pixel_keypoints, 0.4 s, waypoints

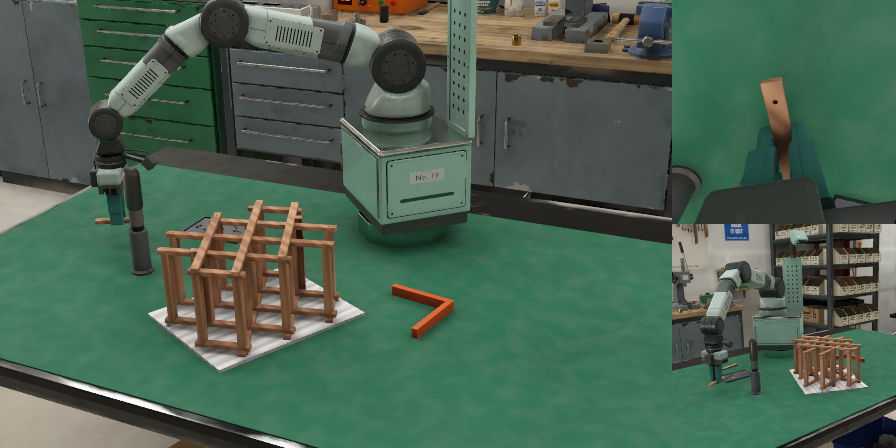R -479 -14 2174, 2 92 40, -3 -40 92, 13. Camera 896, -3 -92 -40

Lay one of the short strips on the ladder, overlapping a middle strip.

R269312456277396460275392454
